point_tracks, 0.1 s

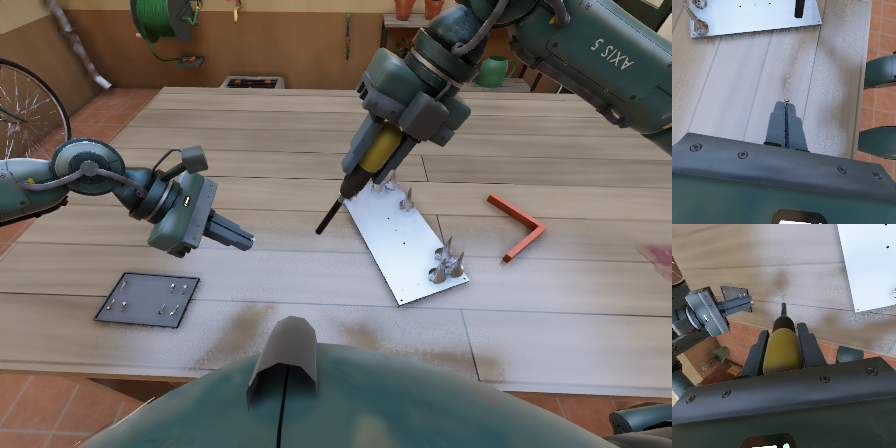R 37 -72 374, -48 63 62, 87 24 43, 35. L -146 27 467, 65 44 62, 0 81 -58, 2. Base. Camera 487, 0 -66 -75
0: (427.3, 78.8, 0.300)
1: (345.7, 159.6, 0.362)
2: (381.3, 173.3, 0.385)
10: (167.1, 202.9, 0.392)
11: (241.5, 245.6, 0.461)
12: (244.0, 234.0, 0.473)
base: (0.000, 0.000, 0.000)

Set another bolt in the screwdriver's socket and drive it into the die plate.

0: (401.2, 78.2, 0.302)
1: (327.7, 158.2, 0.364)
2: (341.1, 164.9, 0.375)
10: (177.2, 197.6, 0.386)
11: (254.9, 238.1, 0.451)
12: (255.7, 228.1, 0.464)
